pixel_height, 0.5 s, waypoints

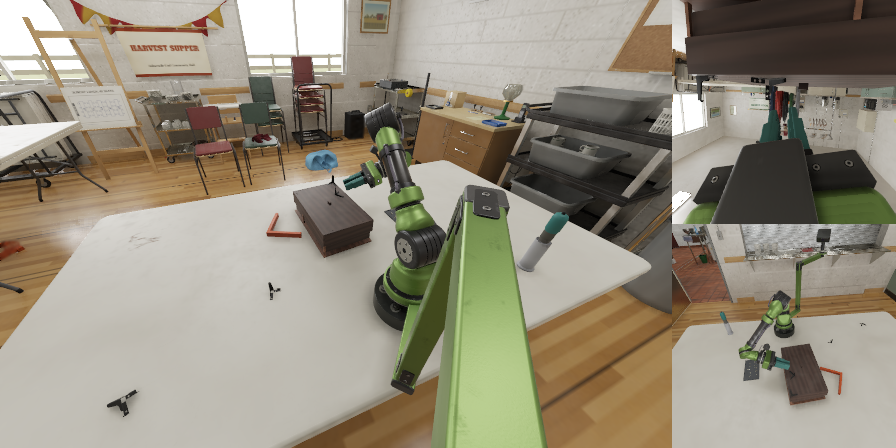R 43 404 786, -92 36 -16, 25 22 -94, 15. Camera 561, 0 60 80, 100 0 0

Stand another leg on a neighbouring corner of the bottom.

R351191127473537527497
